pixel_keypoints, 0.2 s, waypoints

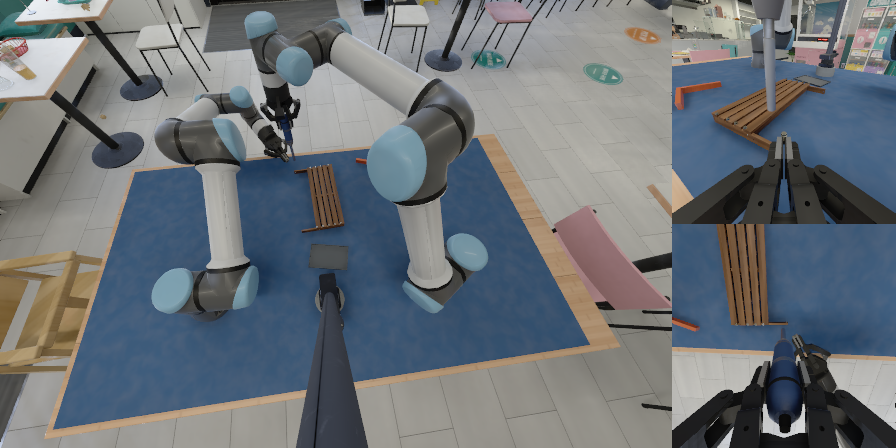R -182 -359 795, 0 43 90, -98 16 -7, 30. L -230 -299 1000, 62 78 -9, -76 57 -31, 2. Camera 843, 0 -43 -90

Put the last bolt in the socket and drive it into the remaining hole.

R440299499451347497445348500 L438373507453403505455401501
